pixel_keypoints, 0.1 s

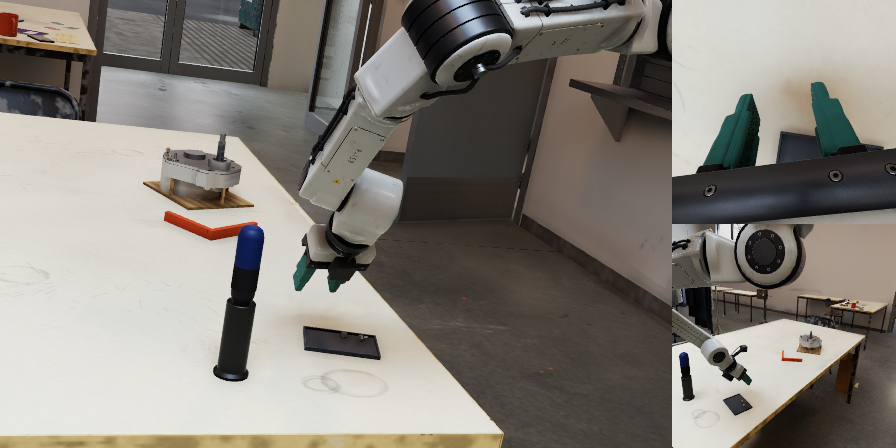R -30 87 1442, -35 54 77, 92 6 38, 46. Base. Camera 553, 17 -95 -27

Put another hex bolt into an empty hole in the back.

R509541485467591495508596489
